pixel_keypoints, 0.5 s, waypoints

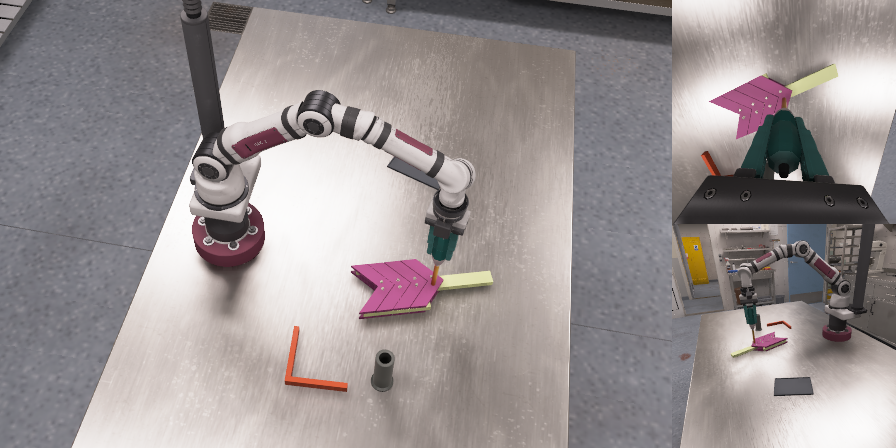R 221 58 1649, -2 61 79, 92 31 -22, 30. Camera 1514, 1 -60 -80

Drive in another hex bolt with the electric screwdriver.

R610489501597539499606543503
